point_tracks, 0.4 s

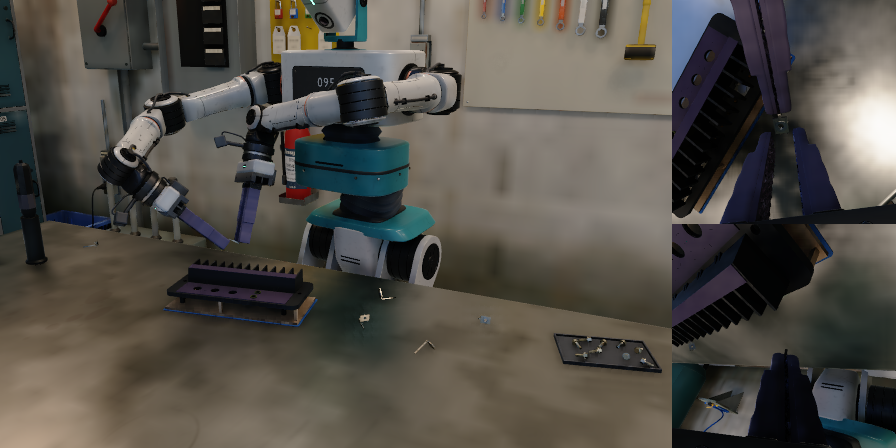R -245 38 1241, 71 59 37, -43 -5 90, 1. L -203 28 1261, -17 98 -3, -43 -5 90, 20. Base. Camera 495, 0 -96 -29
0: (174.7, 207.2, 1.196)
1: (221.8, 241.3, 1.231)
2: (219.3, 240.5, 1.250)
10: (251.5, 181.8, 1.264)
11: (239.1, 235.4, 1.278)
12: (244.3, 236.7, 1.243)
base: (0.000, 0.000, 0.000)

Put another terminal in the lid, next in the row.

0: (174.7, 207.1, 1.196)
1: (221.7, 241.2, 1.232)
2: (219.4, 240.4, 1.250)
10: (251.2, 185.1, 1.263)
11: (238.7, 238.6, 1.277)
12: (243.9, 240.0, 1.241)
